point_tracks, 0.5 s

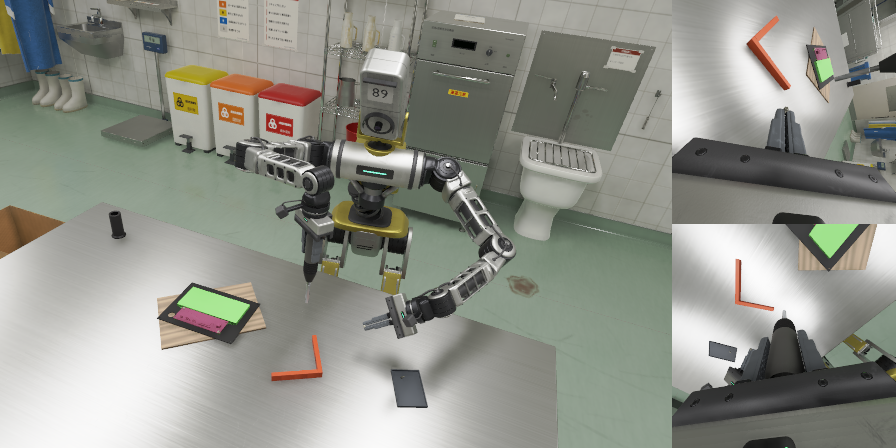R -66 74 1185, -11 85 52, -55 -49 68, 38. L 88 276 1254, -89 34 30, -27 -93 23, 2. Base. Camera 986, 9 -84 -53
0: (313.7, 211.9, 1.122)
1: (315.4, 257.9, 1.165)
2: (303.9, 246.0, 1.204)
10: (408.8, 312.0, 1.218)
11: (366.2, 320.3, 1.256)
12: (368.6, 328.2, 1.251)
base: (0.000, 0.000, 0.000)

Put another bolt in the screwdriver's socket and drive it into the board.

0: (326.3, 213.5, 1.114)
1: (327.5, 258.4, 1.162)
2: (317.6, 248.5, 1.194)
10: (375.1, 309.7, 1.260)
11: (332.4, 309.9, 1.288)
12: (331.8, 315.5, 1.271)
base: (0.000, 0.000, -0.001)
